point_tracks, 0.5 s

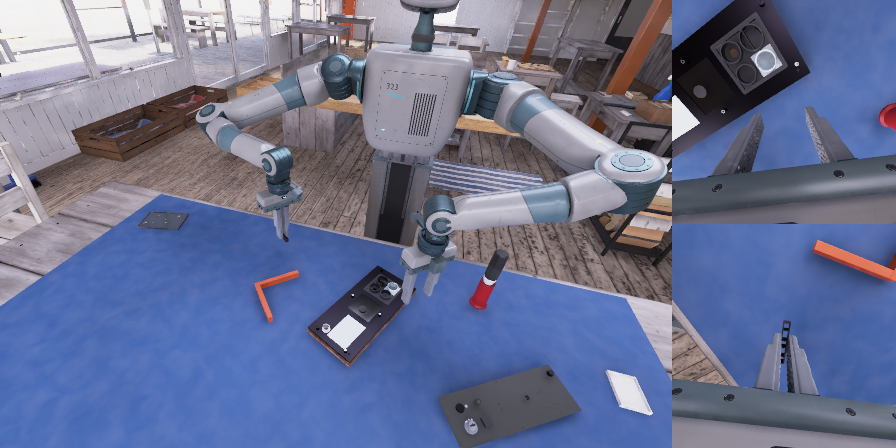R -174 30 1034, -5 79 61, -80 34 -49, 9. L 216 187 843, -4 79 61, 91 -23 36, 61. Base. Camera 726, 4 -79 -61
0: (279.3, 201.6, 0.960)
1: (285.4, 230.6, 1.041)
2: (277.6, 233.7, 1.026)
10: (425.6, 260.6, 0.770)
11: (428.2, 288.6, 0.857)
12: (403.3, 297.9, 0.828)
base: (0.000, 0.000, 0.000)

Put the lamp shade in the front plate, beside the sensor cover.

0: (309.9, 217.0, 0.898)
1: (313.3, 246.9, 0.977)
2: (306.2, 250.6, 0.962)
10: (484.0, 279.6, 0.730)
11: (472.3, 297.9, 0.840)
12: (465.1, 327.5, 0.766)
